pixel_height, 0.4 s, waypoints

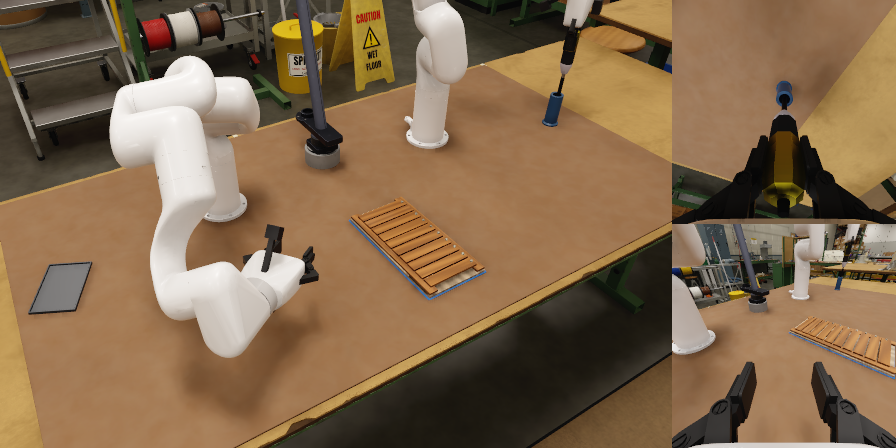R -92 754 826, 33 19 93, 94 0 -33, 60. L 666 629 1586, 2 100 0, 49 -1 87, 33. Camera 900, 0 64 77, 100 1 0

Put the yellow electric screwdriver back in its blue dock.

R291253146 L565056219500500500467
